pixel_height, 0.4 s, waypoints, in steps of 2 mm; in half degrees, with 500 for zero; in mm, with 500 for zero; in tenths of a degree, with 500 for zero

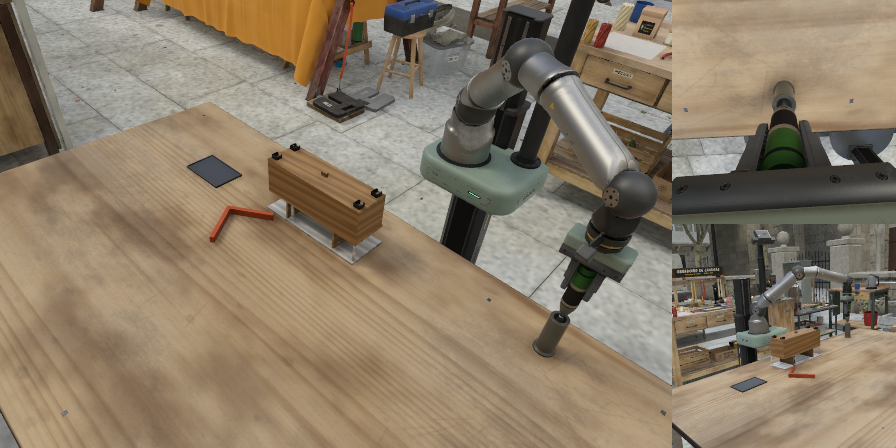R 499 671 635, 0 100 0, -73 0 68, 33. Base. Camera 1620, 4 65 76, 100 -6 0

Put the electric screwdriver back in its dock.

R573294466500500500490
